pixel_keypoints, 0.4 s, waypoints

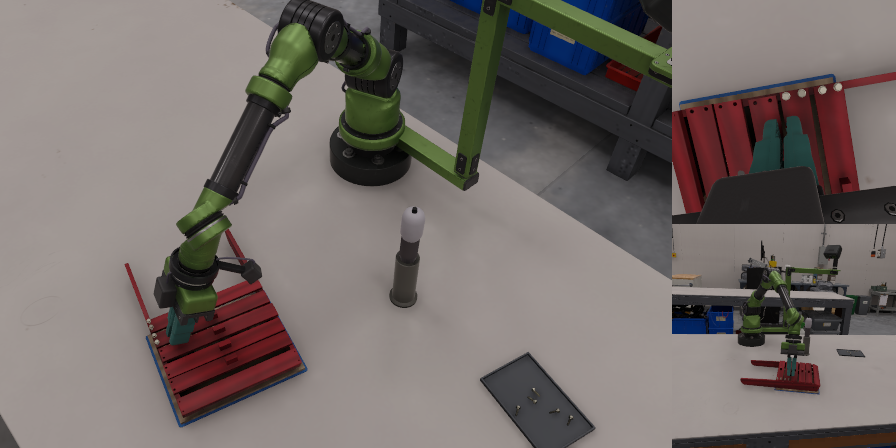R -242 166 1012, -30 76 58, -46 -65 61, 7. Camera 910, 0 -68 -73

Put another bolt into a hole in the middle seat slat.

R356575499347674495339644503
